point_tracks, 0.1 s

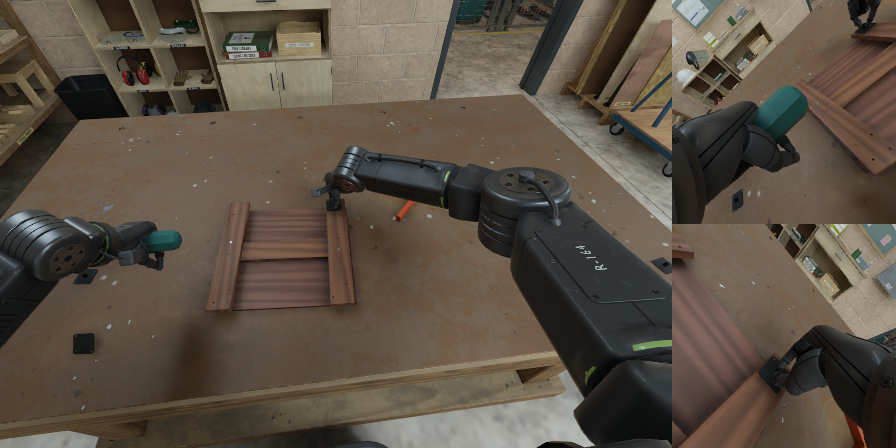R -6 -57 774, -1 66 76, -30 -72 62, 0, tips 13 30 103, 14 48 104, 5 37 56, -8 35 50, -18 34 45. L -328 64 565, 8 65 76, 0 76 -65, 0, tips 14 -25 105, 17 -31 98, 5 -36 69, -8 -32 66, -20 -31 65. Base. Camera 595, 0 -65 -76
0: (332.9, 162.9, 0.683)
1: (334.0, 203.4, 0.768)
2: (331.7, 198.1, 0.780)
3: (0.013, 0.030, 0.103)
4: (0.014, 0.048, 0.104)
5: (0.005, 0.037, 0.056)
6: (-0.008, 0.035, 0.050)
7: (-0.018, 0.034, 0.045)
10: (118.9, 214.6, 0.474)
11: (157.1, 262.1, 0.559)
12: (161.1, 253.1, 0.572)
13: (0.014, -0.025, 0.105)
14: (0.017, -0.031, 0.098)
15: (0.005, -0.036, 0.069)
16: (-0.008, -0.032, 0.066)
17: (-0.020, -0.031, 0.065)
base: (0.000, 0.000, 0.000)

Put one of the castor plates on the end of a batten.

0: (333.3, 162.7, 0.681)
1: (334.4, 203.3, 0.766)
2: (332.1, 198.0, 0.778)
3: (0.014, 0.034, 0.102)
4: (0.014, 0.045, 0.103)
6: (-0.008, 0.034, 0.050)
10: (118.7, 214.0, 0.473)
11: (156.8, 261.7, 0.558)
12: (160.8, 252.7, 0.570)
13: (0.017, -0.046, 0.099)
14: (0.019, -0.016, 0.088)
15: (0.005, -0.037, 0.062)
16: (-0.009, -0.034, 0.055)
17: (-0.018, -0.033, 0.050)
